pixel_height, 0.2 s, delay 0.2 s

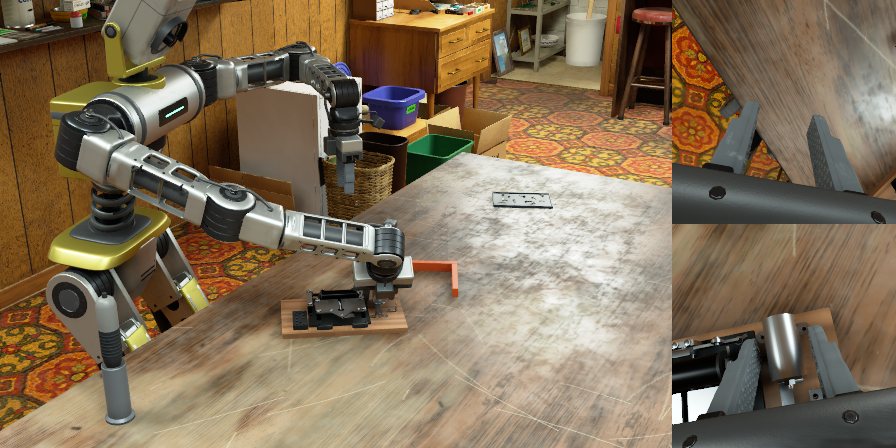R 69 822 1619, -5 77 64, 100 0 8, 40. L 8 699 1916, 0 100 0, 29 0 -96, 41. Base. Camera 853, -1 38 92, 100 2 0

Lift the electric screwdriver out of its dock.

R378292033500500500501 B500500500
